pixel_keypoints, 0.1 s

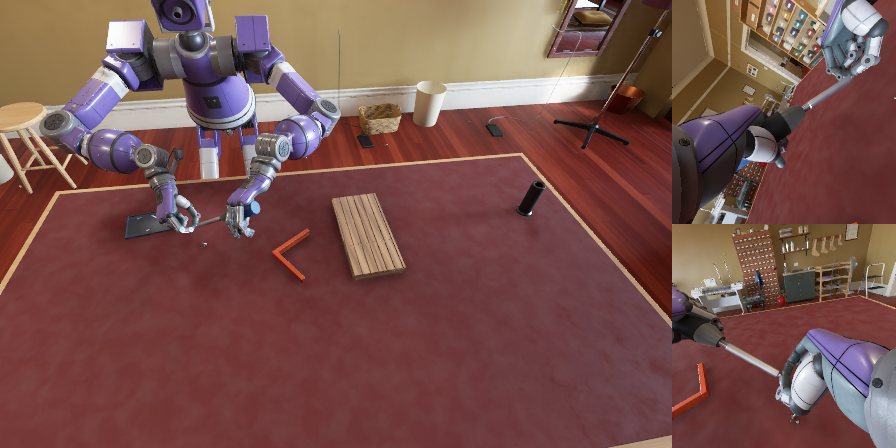R -378 10 936, 64 62 45, -18 69 -70, 0, tips 18 41 106, 19 53 107, 7 45 63, -10 43 56. L -223 17 865, 9 96 28, 65 -27 71, 0, tips 18 -66 115, 21 -75 125, 5 -43 122, -13 -61 121. Base. Camera 789, 2 -68 -73

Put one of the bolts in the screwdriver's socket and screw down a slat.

R324460498364499498361507498t500504497i501494496m500500500r500500500 L404438499415506499408509499t504472477i501509500m501507497r500500500 B500500500
